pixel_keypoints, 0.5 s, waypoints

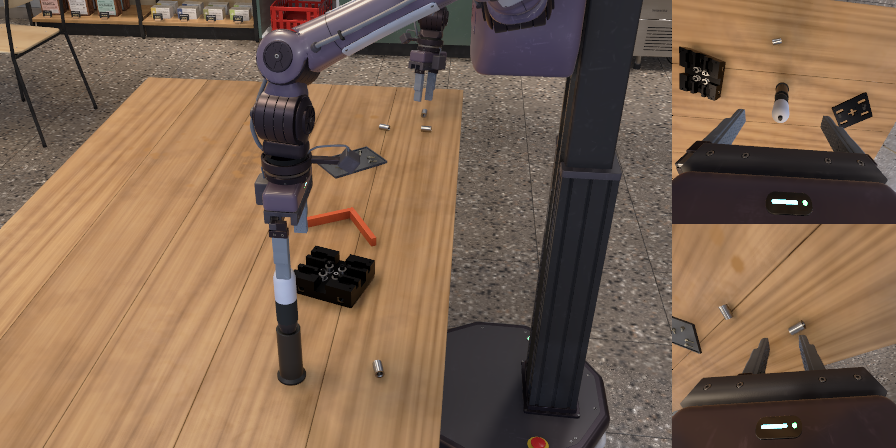R 236 -345 2095, -9 95 30, 65 -17 74, 42. L -64 34 1137, 2 84 54, -16 53 -83, 110. Base. Camera 896, -3 -84 -53

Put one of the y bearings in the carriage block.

R588243490586313502588301505 L451426500446571500465498500 B500500500
